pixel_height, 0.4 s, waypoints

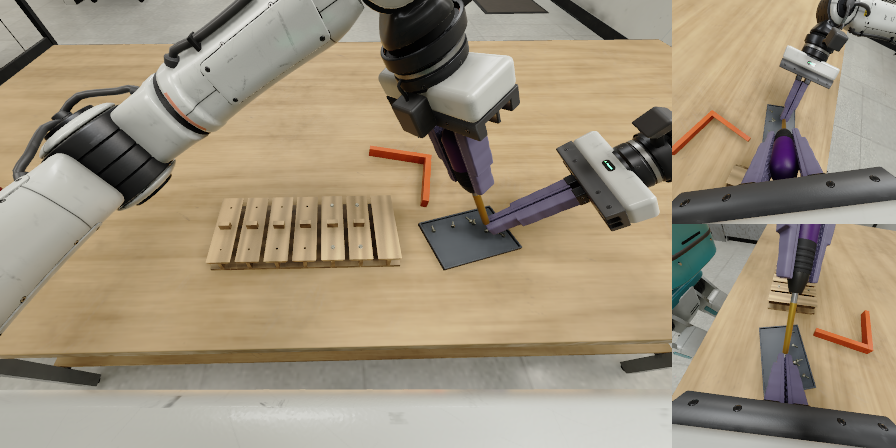R 264 370 262, -67 74 0, 0 0 100, 1. L 178 260 262, 55 84 0, 44 -29 -85, 31. Base. Camera 410, 0 82 58, 100 0 0

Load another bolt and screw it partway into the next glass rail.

R494223039500502501510 L469174151500500500469 B499500500
